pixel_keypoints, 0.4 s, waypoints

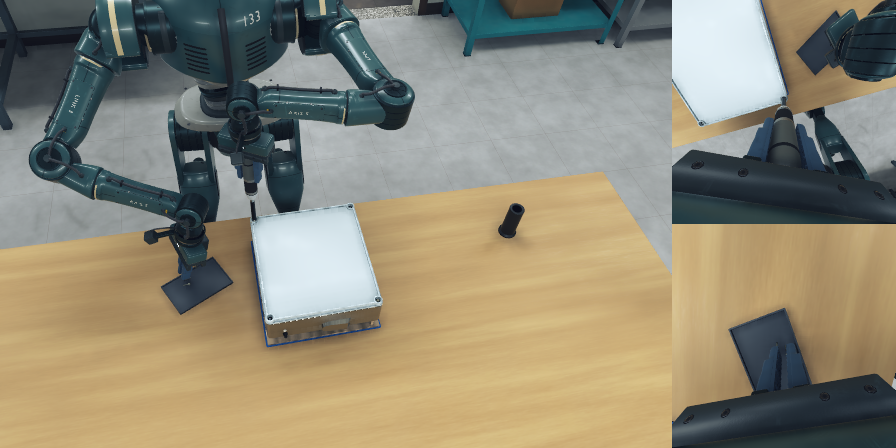R -368 116 1384, -26 70 67, -53 -68 50, 9. L -194 -111 1279, -5 62 79, -95 -27 15, 30. Base. Camera 1978, 4 -62 -79

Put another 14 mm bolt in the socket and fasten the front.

R353520500351577499345561501 L410366502410423500417427503 B500500500
